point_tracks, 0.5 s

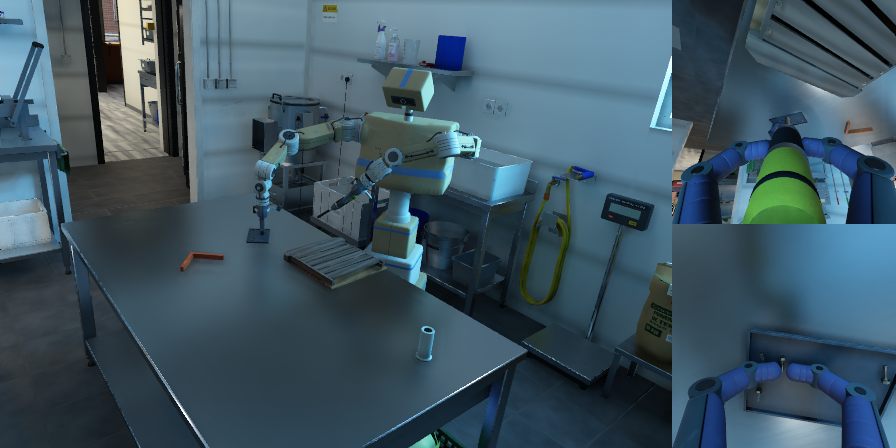R -336 42 2251, -7 90 43, 16 44 -88, 4, tips 0 -11 130, 0 10 130. L 15 -83 2055, -68 57 46, -31 34 -89, 23, tips 0 22 130, 0 -18 130. Base. Camera 894, 7 -93 -37
0: (261.2, 208.1, 2.199)
1: (260.9, 231.1, 2.262)
2: (261.1, 233.5, 2.240)
3: (0.000, -0.011, 0.130)
4: (0.000, 0.010, 0.130)
10: (359.1, 185.6, 1.999)
11: (337.1, 204.7, 2.035)
12: (340.3, 201.5, 2.074)
13: (0.000, 0.022, 0.130)
14: (0.000, -0.018, 0.130)
base: (0.000, 0.000, 0.000)

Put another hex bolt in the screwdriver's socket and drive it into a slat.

0: (261.0, 208.0, 2.203)
1: (261.0, 231.8, 2.258)
2: (261.1, 233.6, 2.240)
3: (0.000, -0.005, 0.128)
4: (0.000, 0.004, 0.128)
10: (359.1, 185.4, 1.999)
11: (337.7, 204.0, 2.042)
12: (339.7, 201.8, 2.067)
13: (0.000, 0.002, 0.117)
14: (0.000, 0.010, 0.109)
